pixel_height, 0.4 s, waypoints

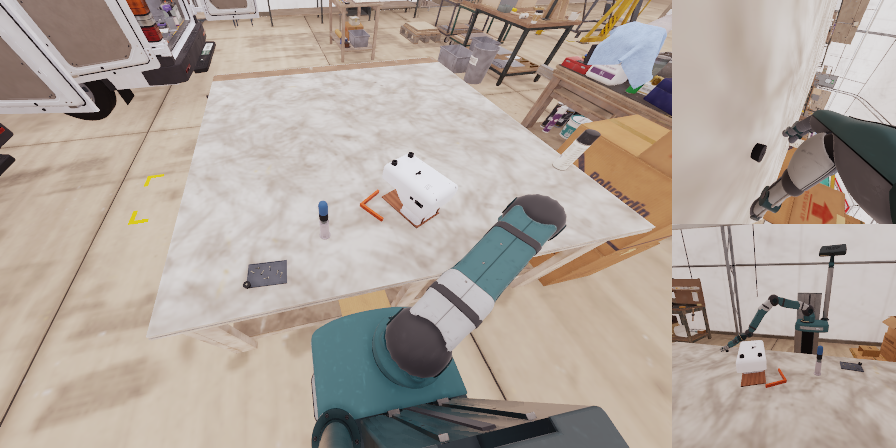R 747 760 535, 85 53 -3, 3 0 100, 96, tips 15 -11 123, 23 102 125, 6 101 126. Base. Camera 801, 0 80 59, 100 0 0

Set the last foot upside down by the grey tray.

R515228041502502504500t500504501i501500500m500502499 B500500500
